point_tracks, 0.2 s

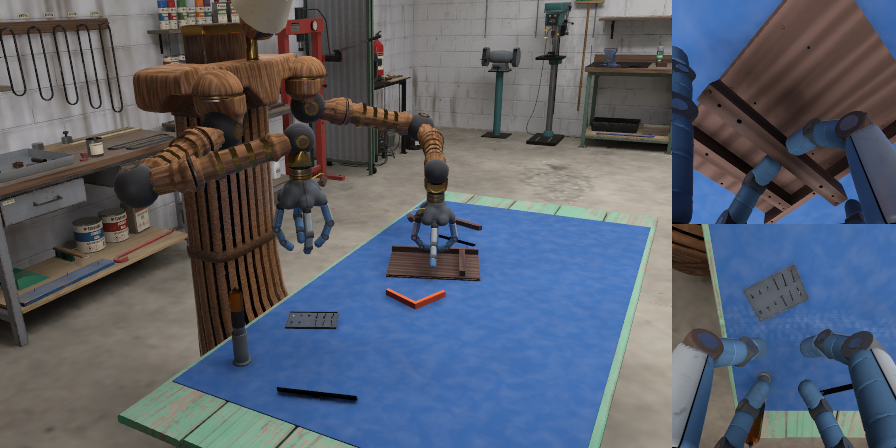R -86 50 1665, 3 94 33, 25 32 -91, 56, tips 0 -38 178, 38 0 179, 0 38 179, -37 0 179. L 338 92 2132, 3 94 34, -98 -3 18, 15, tips 0 17 163, 130 0 170, 0 -17 164, -128 0 171. Base. Camera 866, -3 -94 -33
0: (300.9, 199.0, 1.625)
1: (300.2, 236.9, 1.700)
2: (306.1, 246.6, 1.630)
3: (0.000, -0.038, 0.178)
4: (0.038, 0.000, 0.179)
5: (0.000, 0.038, 0.179)
6: (-0.037, 0.000, 0.179)
10: (434.1, 216.7, 2.092)
11: (428.1, 249.5, 2.135)
12: (438.3, 249.9, 2.129)
13: (0.000, 0.017, 0.163)
14: (0.130, 0.000, 0.170)
15: (0.000, -0.017, 0.164)
16: (-0.128, 0.000, 0.171)
base: (0.000, 0.000, 0.000)

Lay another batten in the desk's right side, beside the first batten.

0: (301.0, 198.9, 1.625)
1: (300.2, 236.7, 1.700)
2: (306.1, 246.5, 1.631)
6: (-0.038, 0.000, 0.178)
10: (434.0, 218.8, 2.096)
11: (430.4, 251.6, 2.137)
12: (436.2, 251.8, 2.133)
13: (0.000, 0.013, 0.161)
14: (0.136, 0.000, 0.166)
15: (0.000, -0.012, 0.160)
16: (-0.128, 0.000, 0.170)
base: (0.000, 0.000, -0.001)
